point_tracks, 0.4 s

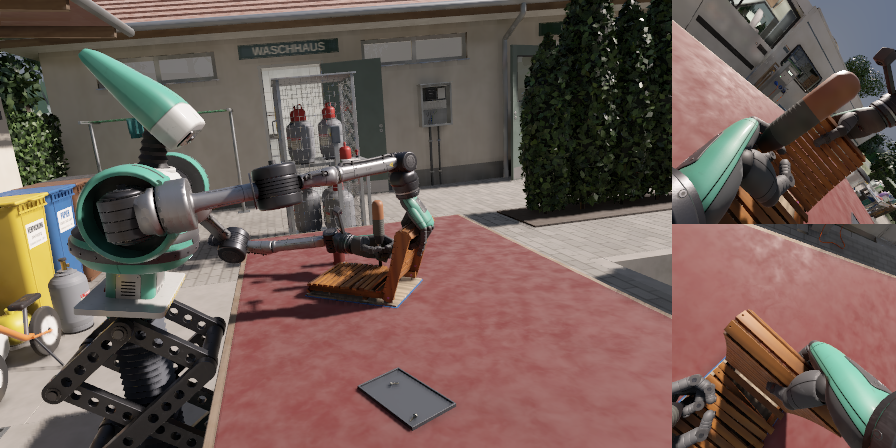R 188 52 1206, -34 83 45, 88 45 -17, 0, tips 29 38 124, 20 48 124, 3 47 125, -11 43 120, -27 84 110. L 137 75 1299, 26 27 -93, -96 14 -22, 1, tips 18 -35 106, 19 -59 108, 7 -44 74, -10 -40 66, -22 -38 61. Base. Camera 481, -9 -97 -22
0: (426.4, 204.2, 1.152)
1: (403.4, 241.2, 1.208)
2: (410.3, 244.7, 1.204)
3: (0.029, 0.038, 0.124)
4: (0.020, 0.048, 0.124)
5: (0.003, 0.047, 0.125)
6: (-0.011, 0.043, 0.120)
7: (-0.027, 0.084, 0.110)
10: (369.7, 237.0, 1.411)
11: (380.1, 250.1, 1.297)
12: (387.1, 249.0, 1.302)
13: (0.018, -0.035, 0.106)
14: (0.019, -0.059, 0.108)
15: (0.007, -0.044, 0.074)
16: (-0.010, -0.040, 0.066)
17: (-0.022, -0.038, 0.061)
base: (0.000, 0.000, 0.000)

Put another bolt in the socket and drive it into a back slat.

0: (427.4, 204.6, 1.148)
1: (404.0, 241.4, 1.204)
2: (410.9, 245.0, 1.201)
3: (0.023, 0.082, 0.098)
4: (0.019, 0.029, 0.113)
5: (0.005, 0.035, 0.117)
6: (-0.012, 0.041, 0.119)
7: (-0.028, 0.085, 0.110)
10: (369.2, 236.6, 1.414)
11: (379.9, 250.0, 1.301)
12: (386.9, 248.9, 1.306)
14: (0.018, -0.059, 0.108)
15: (0.006, -0.044, 0.074)
16: (-0.010, -0.040, 0.065)
17: (-0.021, -0.039, 0.059)
